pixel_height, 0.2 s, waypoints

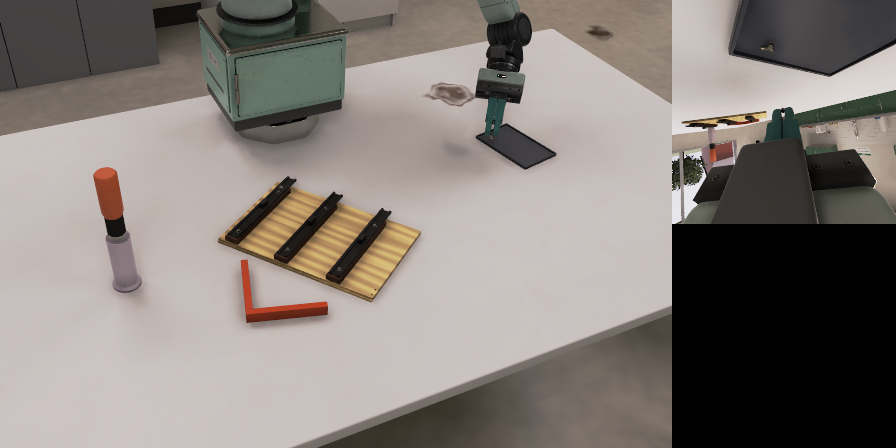R 343 816 1341, -19 61 -77, 97 0 -24, 5. Camera 884, 1 63 78, 100 -2 0

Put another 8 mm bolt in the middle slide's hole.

R482130072507530497500
